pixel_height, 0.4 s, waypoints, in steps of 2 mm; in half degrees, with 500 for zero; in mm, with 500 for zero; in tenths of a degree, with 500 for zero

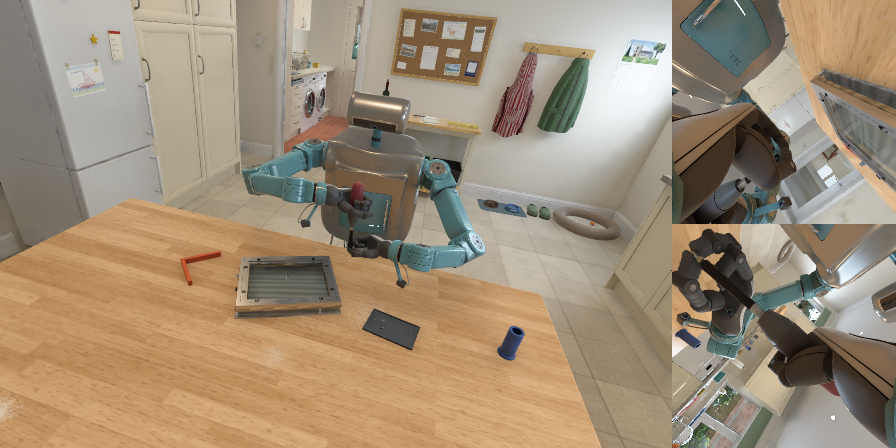R 142 414 836, 76 3 -65, 65 0 76, 0, tips 36 62 103, 20 35 71, 6 34 70. L 89 570 879, -98 14 -13, 13 -3 -99, 0, tips 17 -39 106, 19 -51 108, 7 -44 70. Base. Camera 1501, 5 48 87, 99 -10 0

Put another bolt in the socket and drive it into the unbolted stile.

R372210544500500501500t499503499i502512485m500510487 L346247467500500500500t500499499i500502499m500500500
